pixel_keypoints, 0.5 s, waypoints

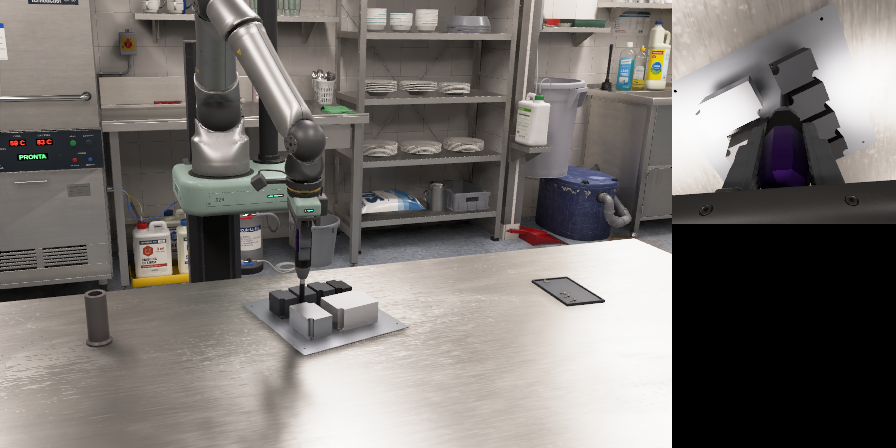R -66 51 1361, -4 92 40, -21 -40 89, 31. Base. Camera 595, 2 -96 -29

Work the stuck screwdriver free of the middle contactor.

R466451507466539515465533495 B500500500
